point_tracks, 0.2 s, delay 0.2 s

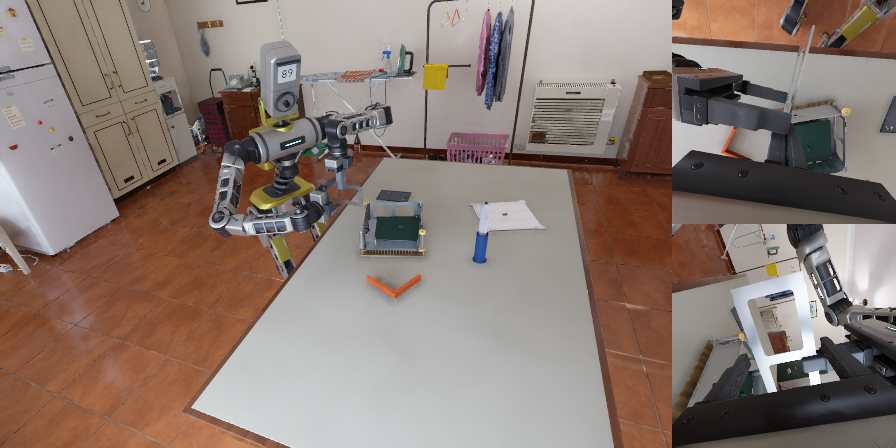R -2 -111 1416, 54 -49 68, -10 -85 -52, 97. L 21 -140 1395, 10 84 53, 53 -49 69, 1. Base. Camera 873, -9 -85 -52
0: (315.7, 207.7, 1.334)
1: (336.2, 206.6, 1.446)
2: (332.9, 178.1, 1.385)
10: (337.7, 153.1, 1.332)
11: (342.3, 183.1, 1.402)
12: (339.2, 185.6, 1.388)
base: (0.000, 0.000, 0.000)

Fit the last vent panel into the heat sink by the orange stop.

0: (314.0, 209.0, 1.327)
1: (334.8, 207.7, 1.440)
2: (331.4, 179.2, 1.378)
10: (337.6, 153.0, 1.331)
11: (342.2, 183.0, 1.402)
12: (339.2, 185.4, 1.388)
